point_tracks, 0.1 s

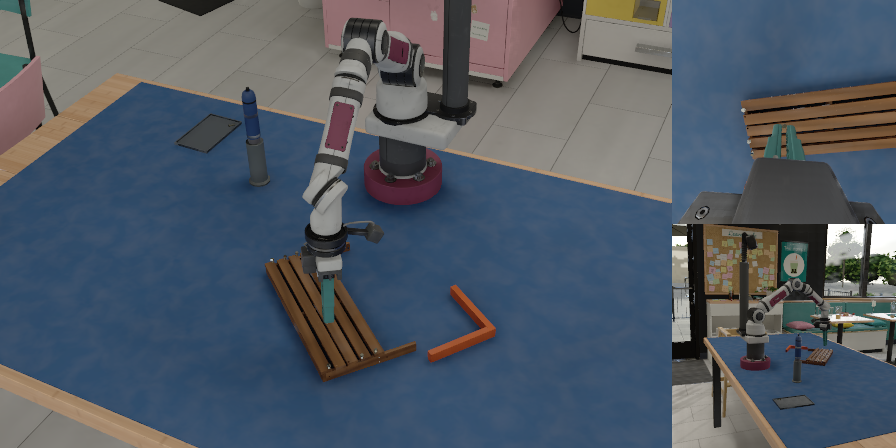R -14 152 1515, 1 83 55, -15 -55 82, 6. Camera 1130, -6 -79 -61
0: (325.7, 254.8, 1.449)
1: (328.2, 316.4, 1.505)
2: (326.0, 306.9, 1.526)

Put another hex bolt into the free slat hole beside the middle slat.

0: (348.1, 276.2, 1.414)
1: (336.1, 336.7, 1.471)
2: (333.2, 328.7, 1.487)
